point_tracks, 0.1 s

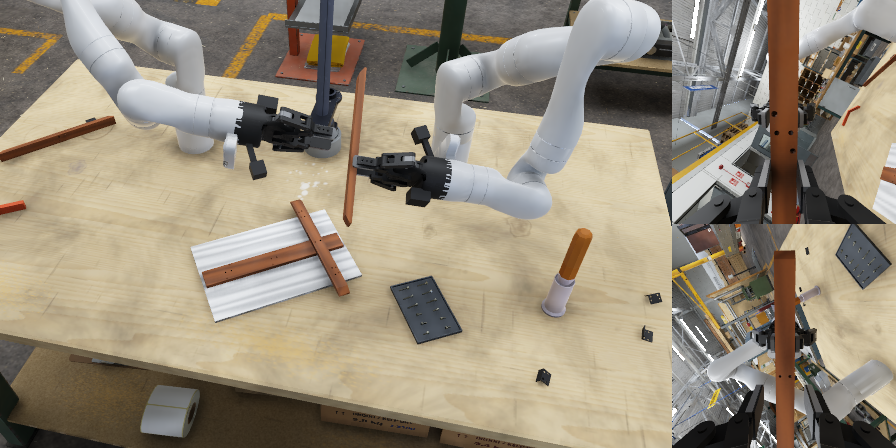R -28 -153 1087, 98 16 14, -18 28 94, 40. L 52 -102 1088, -98 -15 -14, -18 29 94, 23. Camera 1014, 0 -70 -71
0: (251.4, 124.3, 1.070)
1: (321.6, 129.4, 1.059)
2: (316.3, 143.4, 1.115)
10: (428.9, 176.2, 1.105)
11: (361.4, 170.2, 1.109)
12: (366.8, 161.0, 1.068)

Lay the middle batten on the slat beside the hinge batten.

0: (256.0, 125.7, 1.071)
1: (326.3, 130.4, 1.060)
2: (320.7, 144.3, 1.117)
10: (428.9, 176.2, 1.105)
11: (362.8, 167.7, 1.098)
12: (365.3, 163.5, 1.079)
